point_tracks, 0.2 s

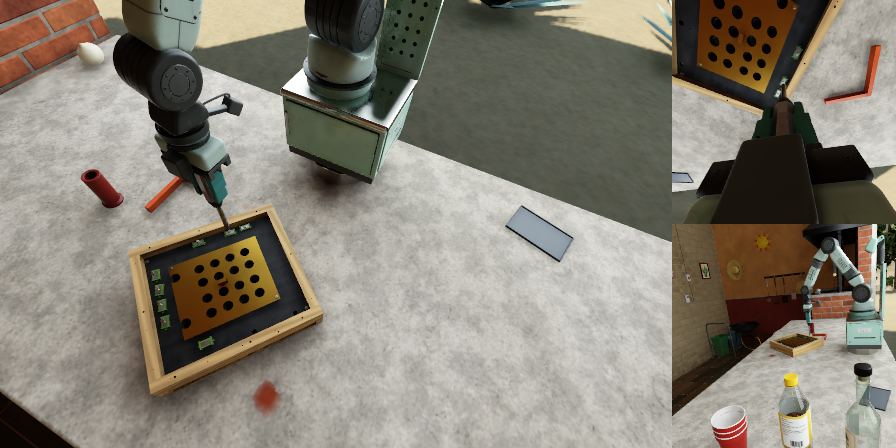R -228 -63 553, -7 54 84, -88 -42 20, 29. Camera 644, 6 -54 -84
0: (187.7, 137.4, 0.453)
1: (220.8, 194.2, 0.548)
2: (199.3, 183.4, 0.558)

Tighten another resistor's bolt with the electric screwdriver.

0: (188.9, 139.8, 0.456)
1: (215.2, 192.6, 0.554)
2: (206.5, 188.3, 0.558)
